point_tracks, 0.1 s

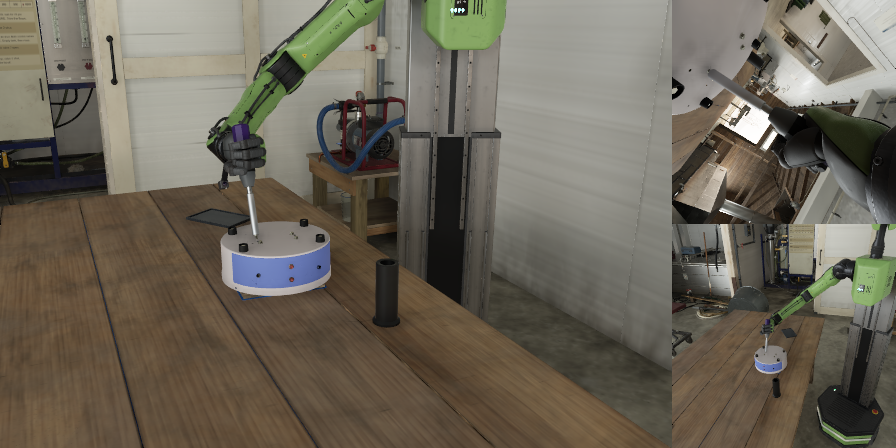R -197 -113 1210, -31 21 -93, 95 1 -32, 0, tips 34 66 101, 20 37 69, 5 37 68, -9 33 64. Base. Camera 508, -1 -95 -31
0: (255.7, 153.9, 1.321)
1: (223.0, 161.4, 1.214)
2: (232.8, 161.2, 1.207)
3: (0.034, 0.066, 0.101)
4: (0.020, 0.037, 0.069)
5: (0.005, 0.037, 0.068)
6: (-0.009, 0.033, 0.064)
base: (0.000, 0.000, 0.000)

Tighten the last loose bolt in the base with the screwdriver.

0: (255.4, 155.0, 1.327)
1: (223.5, 160.6, 1.218)
2: (233.3, 160.0, 1.212)
3: (0.034, 0.067, 0.101)
4: (0.021, 0.044, 0.056)
5: (0.006, 0.045, 0.057)
6: (-0.009, 0.041, 0.051)
